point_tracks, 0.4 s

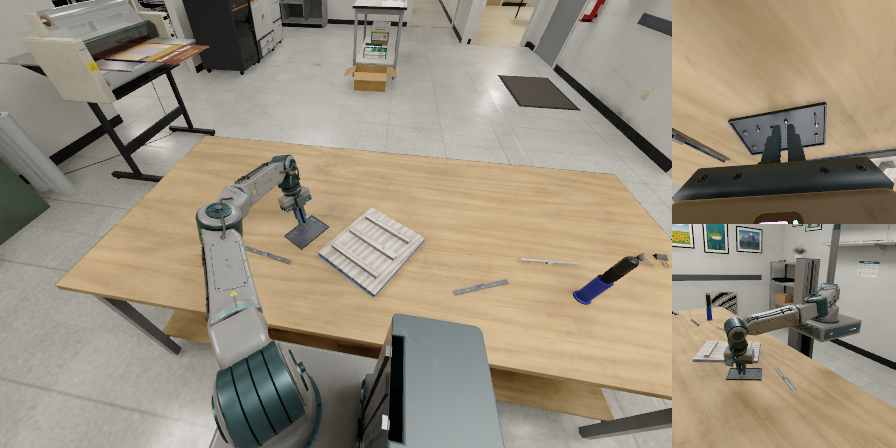R -127 -12 1028, 22 83 51, 75 -48 45, 8. Base. Head -80 47. Camera 775, 0 -68 -73
0: (292.0, 192.0, 0.967)
1: (298.6, 221.7, 1.022)
2: (304.5, 218.2, 1.035)
base: (0.000, 0.000, 0.000)
head: (-1.395, 0.816)

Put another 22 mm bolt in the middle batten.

0: (293.4, 193.5, 0.973)
1: (299.7, 223.1, 1.028)
2: (305.8, 219.5, 1.041)
